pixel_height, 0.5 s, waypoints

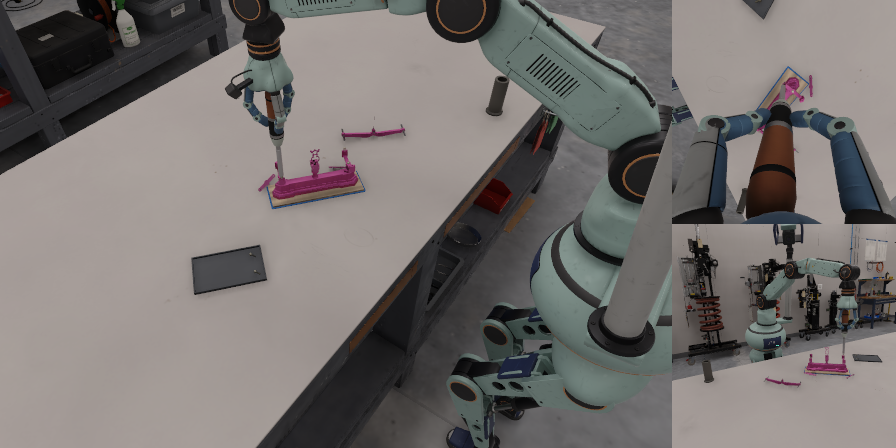R -129 603 863, 3 100 0, -38 1 93, 22, tips 0 -25 145, 15 7 144, -14 7 144. Base. Camera 836, 0 73 69, 100 1 0

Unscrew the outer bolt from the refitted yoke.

R276119234500615501486t499530483i483485487m525475476 B500500500
